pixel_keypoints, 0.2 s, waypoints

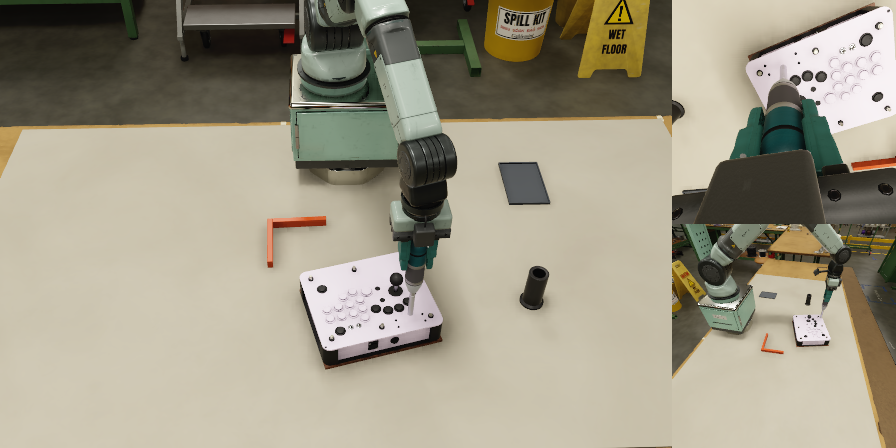R 139 62 1282, 0 71 70, -100 6 -6, 33. Camera 1168, 0 -72 -70

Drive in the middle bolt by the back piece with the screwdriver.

R562485494563559494552560495
